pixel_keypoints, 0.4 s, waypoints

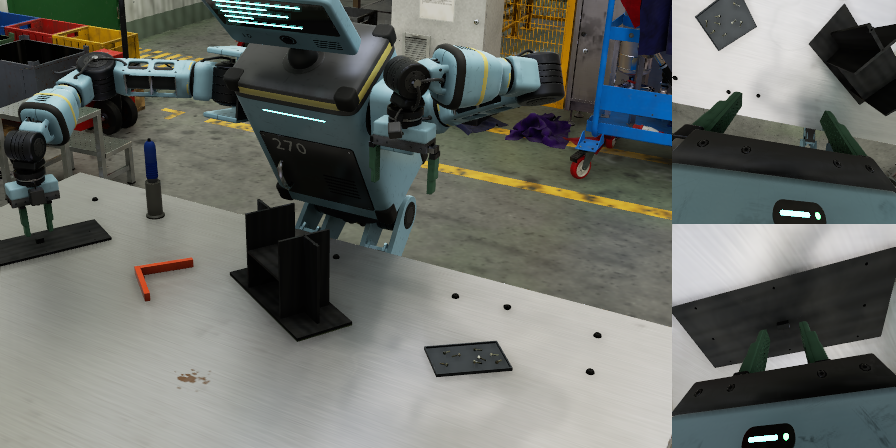R -707 10 2132, 0 90 43, 84 -23 48, 42. L 130 -84 1753, 0 90 43, -87 -22 45, 110. Base. Camera 966, 1 -91 -42

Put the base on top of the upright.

R197450505 B500500500
